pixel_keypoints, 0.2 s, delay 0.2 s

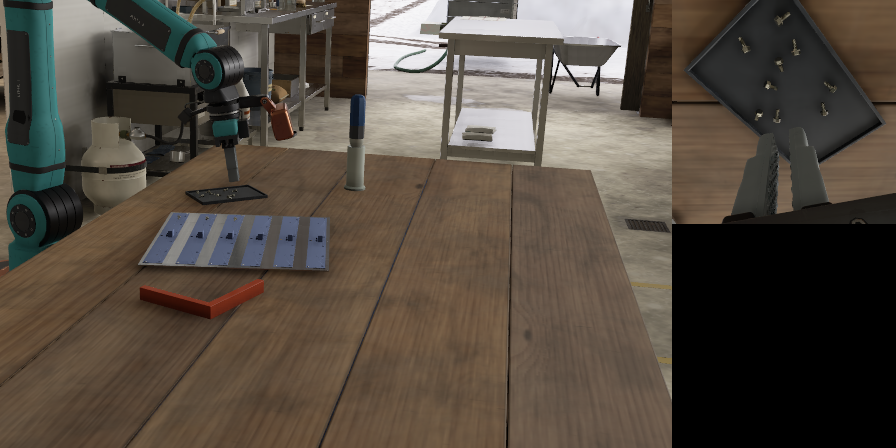R -214 -103 1901, 11 95 29, -5 -28 96, 11. Base. Camera 502, 3 -96 -29

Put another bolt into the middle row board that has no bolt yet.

R402350522402436522402431522 B500500500
